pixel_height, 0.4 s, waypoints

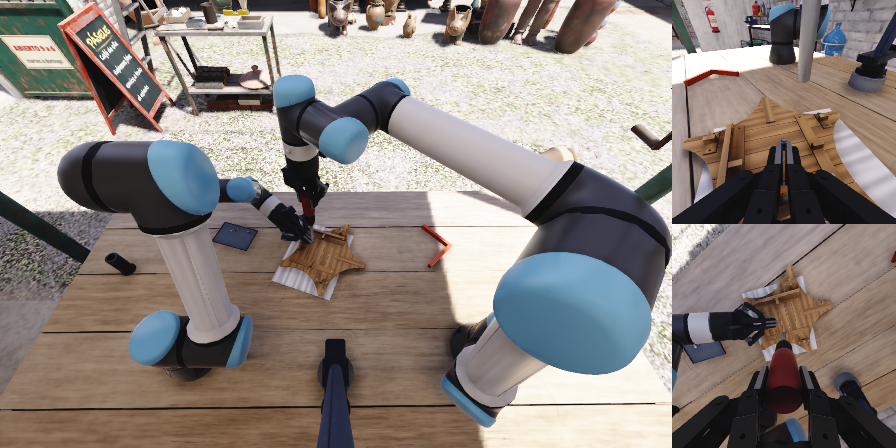R -76 520 463, 0 100 -2, 82 -1 -57, 34. L -103 777 499, 75 40 -52, -57 0 -82, 2. Camera 855, 0 81 59, 100 0 0

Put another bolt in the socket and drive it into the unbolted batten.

R302188338501500500466 L304234093482500474499
